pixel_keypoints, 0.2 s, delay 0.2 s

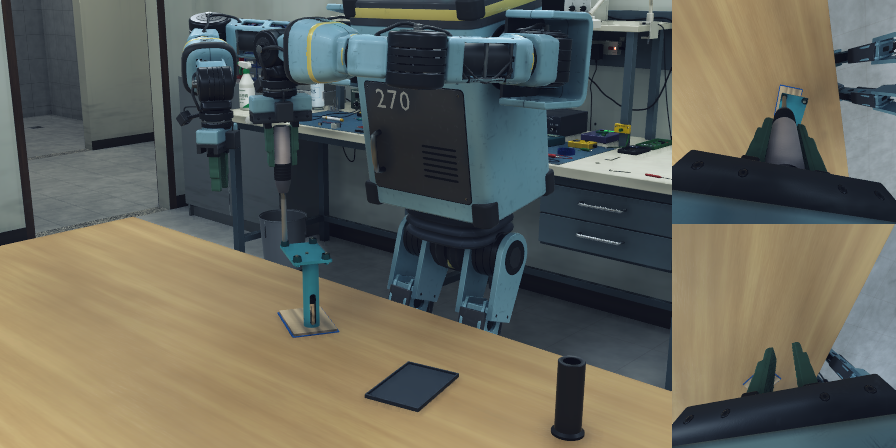R -243 -84 1883, 1 96 27, 27 -26 93, 24. L -102 -123 1708, 2 96 26, 97 -8 24, 32. Base. Camera 650, -1 -96 -27

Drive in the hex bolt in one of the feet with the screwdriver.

R381354500 L443310500451403498440404502 B500500500
